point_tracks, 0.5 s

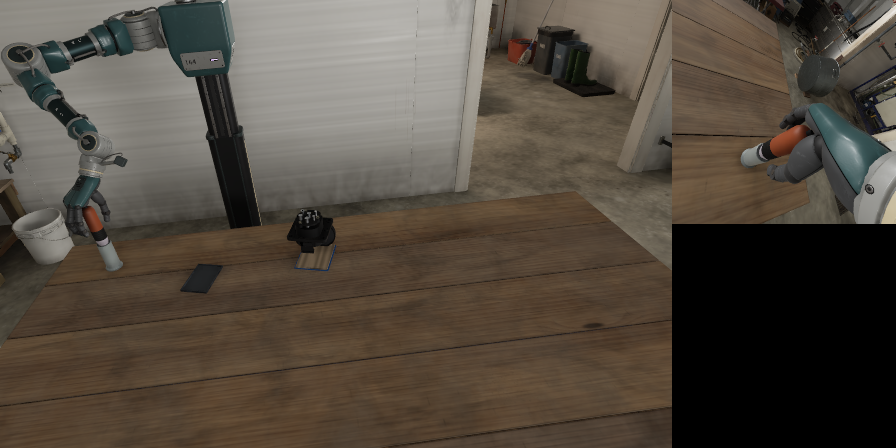R -682 2 1166, 6 84 54, -39 51 -76, 62, tips 15 8 124, 24 85 126, 7 85 125, -10 41 64, -21 38 58. Base. Camera 761, -6 -83 -56
0: (77.3, 186.2, 1.101)
1: (105.9, 216.6, 1.197)
2: (81.5, 231.6, 1.134)
3: (0.015, 0.008, 0.124)
4: (0.024, 0.085, 0.126)
5: (0.007, 0.085, 0.125)
6: (-0.010, 0.041, 0.064)
7: (-0.021, 0.038, 0.058)
base: (0.000, 0.000, 0.000)

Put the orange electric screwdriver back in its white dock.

0: (72.1, 174.7, 1.082)
1: (101.6, 206.5, 1.178)
2: (76.5, 221.2, 1.115)
4: (0.024, 0.086, 0.125)
6: (-0.010, 0.040, 0.066)
7: (-0.021, 0.039, 0.059)
